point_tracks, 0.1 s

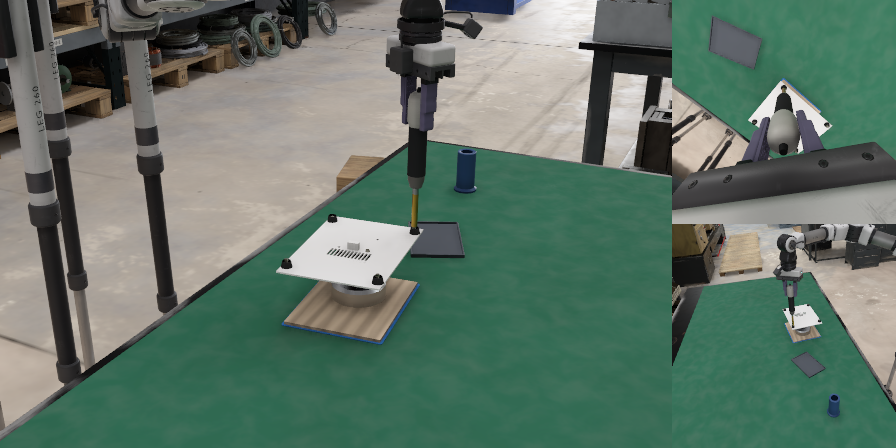R 125 -161 1311, 0 92 39, 54 33 -78, 34. Base. Camera 670, -1 -92 -40
0: (419.4, 39.6, 1.263)
1: (406.0, 114.0, 1.332)
2: (427.6, 122.4, 1.289)
base: (0.000, 0.000, 0.000)

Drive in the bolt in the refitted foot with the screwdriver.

0: (419.0, 42.3, 1.262)
1: (407.8, 117.2, 1.328)
2: (425.5, 124.3, 1.293)
